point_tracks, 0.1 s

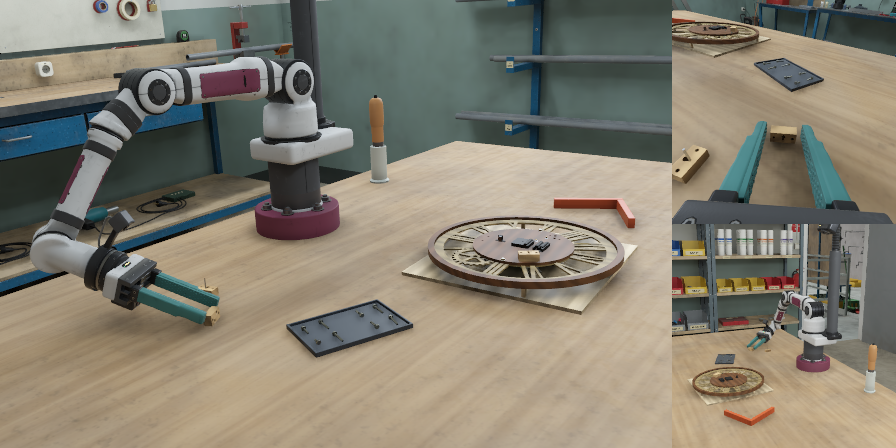R -191 121 967, 93 35 -10, -21 32 -92, 40. Camera 428, -6 -95 -31
0: (127.8, 277.2, 0.978)
1: (210.7, 298.1, 0.994)
2: (194.4, 315.9, 0.939)

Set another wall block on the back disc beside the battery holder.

0: (128.7, 281.7, 0.981)
1: (211.4, 302.7, 0.996)
2: (195.0, 320.7, 0.941)
